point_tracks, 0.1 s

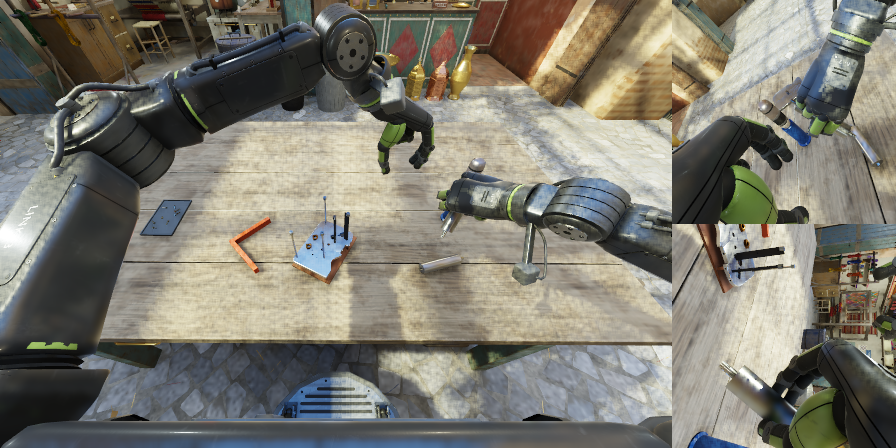R 265 -38 519, 26 -1 96, -91 -32 25, 22, tips 20 25 125, 24 63 125, 6 60 124, -10 43 56, -22 42 51. L 122 -113 446, 5 63 77, -95 28 -16, 46, tips 15 -16 124, 24 -77 125, 7 -77 125, -10 -40 66, -21 -39 59. Base. Head 0 50. Camera 567, 0 -64 -77
0: (472.9, 201.0, 0.403)
1: (466.8, 208.4, 0.514)
2: (446.9, 202.6, 0.524)
3: (0.020, 0.025, 0.125)
4: (0.024, 0.063, 0.125)
5: (0.006, 0.060, 0.124)
6: (-0.010, 0.043, 0.056)
7: (-0.022, 0.042, 0.051)
10: (413.5, 95.9, 0.354)
11: (384.3, 166.9, 0.441)
12: (416.0, 158.7, 0.452)
13: (0.015, -0.016, 0.124)
14: (0.024, -0.077, 0.125)
15: (0.007, -0.077, 0.125)
16: (-0.010, -0.040, 0.066)
17: (-0.021, -0.039, 0.059)
base: (0.000, 0.000, 0.000)
head: (0.001, 0.872)

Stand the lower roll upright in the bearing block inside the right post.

0: (451.7, 210.8, 0.408)
1: (448.9, 206.0, 0.517)
2: (436.2, 203.0, 0.524)
3: (0.019, 0.047, 0.118)
4: (0.022, 0.051, 0.121)
5: (0.005, 0.051, 0.119)
7: (-0.021, 0.041, 0.052)
10: (416.2, 94.5, 0.360)
11: (386.1, 166.0, 0.444)
12: (415.2, 156.4, 0.461)
13: (0.015, -0.017, 0.124)
14: (0.023, -0.078, 0.125)
17: (-0.021, -0.039, 0.060)
